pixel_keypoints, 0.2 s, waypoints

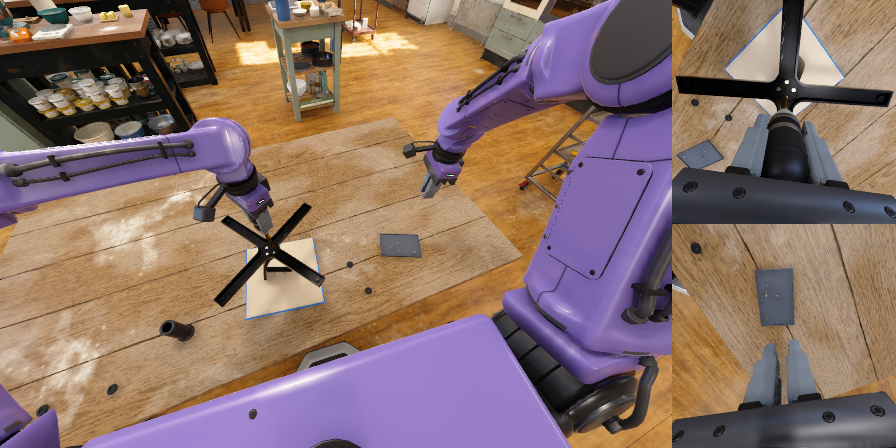R 256 -92 627, 0 55 83, -10 -83 55, 13. L -177 -7 523, 0 56 83, -77 -53 35, 34. Base. Camera 750, 0 -56 -83

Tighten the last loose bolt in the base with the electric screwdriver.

R607399500 L406438507417484503430499510 B500500500
